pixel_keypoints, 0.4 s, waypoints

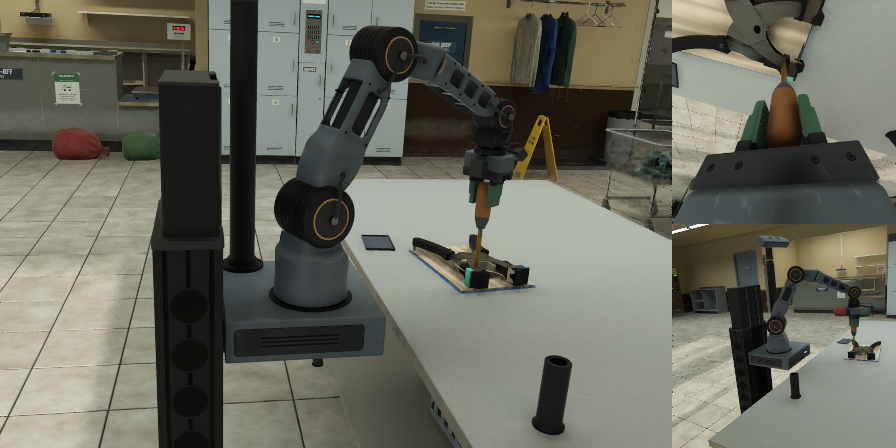R 330 -56 1480, -5 95 29, 70 24 -67, 34. Base. Camera 567, 5 -96 -29

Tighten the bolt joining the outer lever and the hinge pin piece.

R652381500638457498655463502 B500500500
